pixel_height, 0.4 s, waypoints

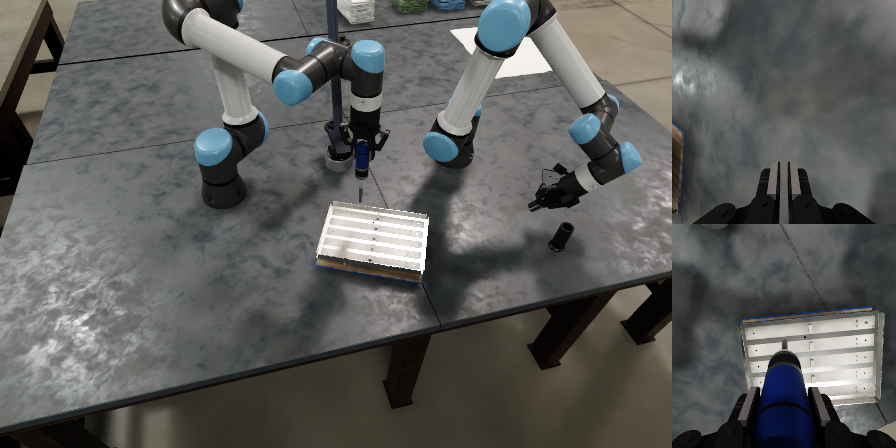R 74 778 964, 0 100 -1, 96 0 -29, 38. L 624 999 978, -58 81 13, 81 58 2, 6. Camera 1076, 0 74 67, 100 0 0

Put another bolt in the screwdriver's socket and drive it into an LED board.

R340150280500498501463 L547191081472542483502
